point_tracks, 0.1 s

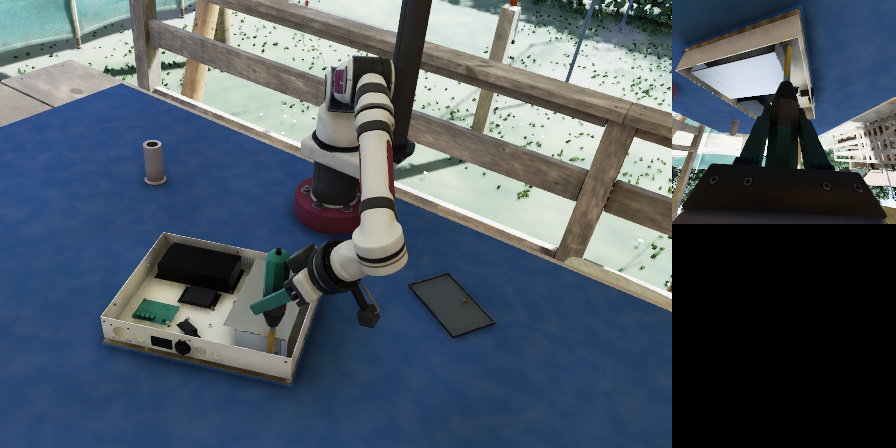R -100 111 899, -63 34 70, -54 44 -71, 34. Camera 768, 9 -81 -58
0: (316.8, 275.0, 0.816)
1: (278.5, 288.6, 0.918)
2: (255.9, 308.0, 0.880)

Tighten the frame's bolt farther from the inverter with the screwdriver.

0: (317.2, 275.7, 0.817)
1: (272.1, 295.3, 0.908)
2: (263.7, 302.4, 0.894)
